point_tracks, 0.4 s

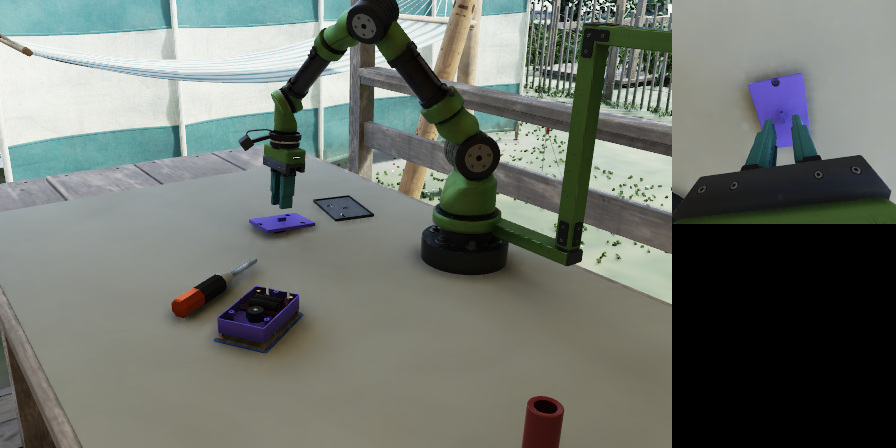R -119 -51 1515, -7 95 30, -59 -29 76, 24. Camera 548, 1 -94 -35
0: (283.6, 146.1, 1.479)
1: (286.1, 202.6, 1.498)
2: (275.5, 197.3, 1.532)

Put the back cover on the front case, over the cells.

0: (283.5, 153.9, 1.484)
1: (286.1, 210.1, 1.504)
2: (275.4, 204.7, 1.537)
